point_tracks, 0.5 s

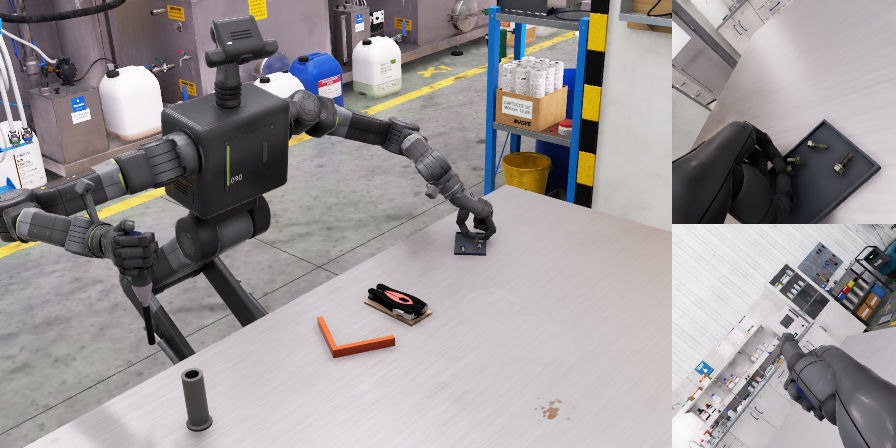R -292 24 1433, 99 -9 -14, -11 30 -95, 0, tips 54 100 78, 22 45 81, 5 43 80, -11 42 79, -29 51 80. L 361 42 2103, 13 91 41, -94 -3 35, 0, tips 18 -40 105, 19 -55 107, 7 -45 62, -10 -43 56, -22 -42 51. Base. Camera 973, -5 -90 -44
0: (100.9, 242.9, 1.450)
1: (168.3, 235.0, 1.442)
2: (164.8, 238.6, 1.423)
3: (0.054, 0.100, 0.078)
4: (0.022, 0.045, 0.081)
5: (0.005, 0.043, 0.080)
6: (-0.011, 0.042, 0.079)
7: (-0.029, 0.051, 0.080)
10: (474.3, 196.3, 2.054)
11: (473.1, 239.5, 2.107)
12: (480.9, 239.8, 2.100)
13: (0.018, -0.040, 0.105)
14: (0.019, -0.055, 0.107)
15: (0.007, -0.045, 0.062)
16: (-0.010, -0.043, 0.056)
17: (-0.022, -0.042, 0.051)
base: (0.000, 0.000, 0.000)

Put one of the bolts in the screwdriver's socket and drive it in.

0: (100.7, 242.2, 1.449)
1: (168.2, 234.7, 1.442)
2: (164.8, 238.4, 1.423)
3: (0.055, 0.100, 0.078)
4: (0.022, 0.045, 0.078)
5: (0.005, 0.044, 0.076)
6: (-0.011, 0.042, 0.076)
7: (-0.029, 0.050, 0.079)
10: (474.2, 196.8, 2.055)
11: (472.9, 240.0, 2.108)
12: (480.8, 240.3, 2.101)
13: (0.018, -0.044, 0.103)
14: (0.020, -0.051, 0.105)
